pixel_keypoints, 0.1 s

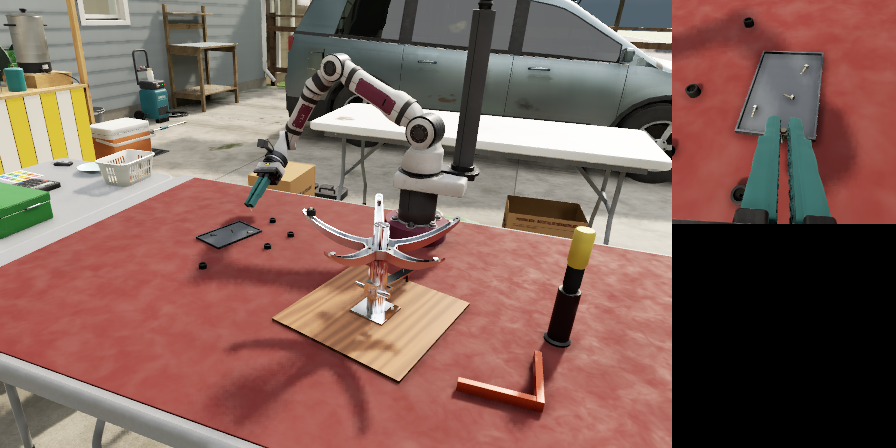R -240 -61 1354, -38 80 -47, -83 -8 55, 6. Camera 557, 3 -92 -40

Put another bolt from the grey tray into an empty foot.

R436422516420464509415463504
